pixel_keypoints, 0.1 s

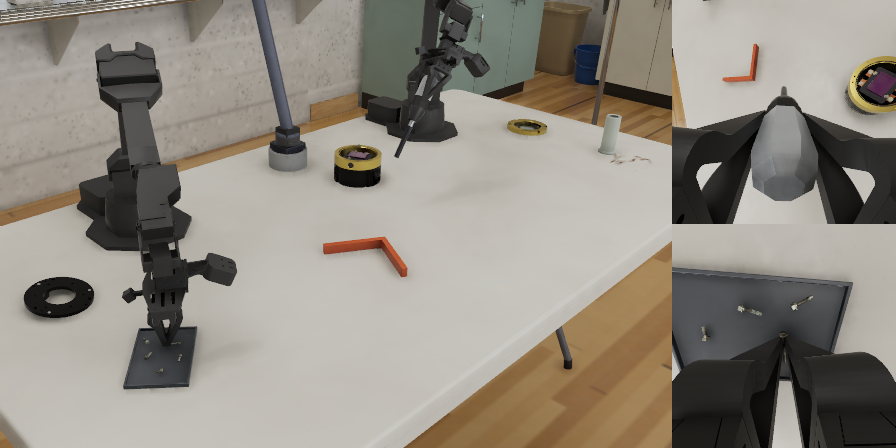R -269 185 1149, -2 89 45, -22 -44 87, 2. L 192 -279 1580, -40 92 -1, -29 -11 95, 33. Camera 703, 2 -89 -45

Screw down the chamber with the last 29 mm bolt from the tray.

R326573499333674501333665498 L607236500582311498590309502
